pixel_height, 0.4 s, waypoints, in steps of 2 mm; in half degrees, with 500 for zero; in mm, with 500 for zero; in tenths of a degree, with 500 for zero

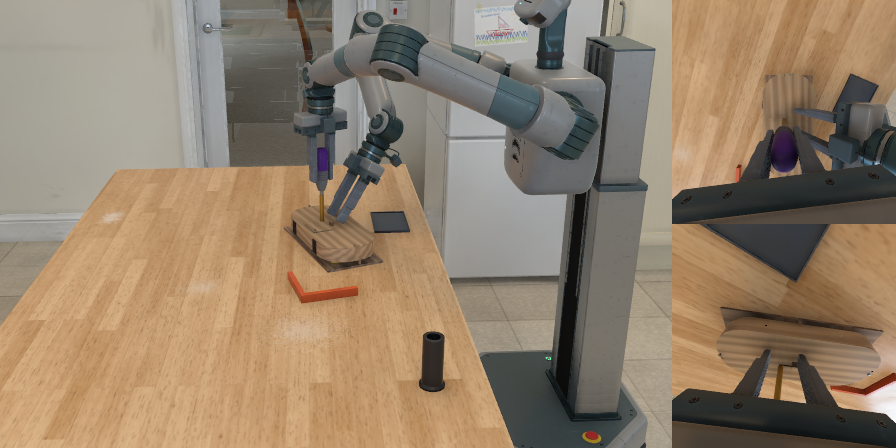R -4 731 1952, -49 84 -21, 39 0 -92, 50. L -43 622 1940, -1 100 0, 85 0 53, 34. Base. Camera 1562, 0 36 93, 100 1 0

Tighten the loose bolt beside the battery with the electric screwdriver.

R336214415500500500500 L320175470500500500490 B500500500
